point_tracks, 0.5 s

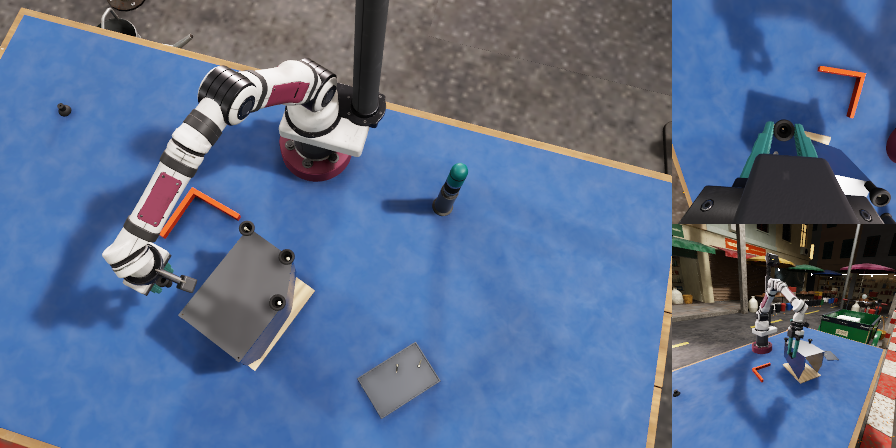R -330 105 1137, -7 24 97, 46 -85 25, 29. Camera 1307, -1 -30 -95
0: (146.2, 267.5, 1.021)
1: (154.1, 289.6, 1.131)
2: (167.9, 266.8, 1.143)

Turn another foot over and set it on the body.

0: (175.9, 297.4, 0.976)
1: (168.6, 314.4, 1.083)
2: (175.8, 291.0, 1.094)
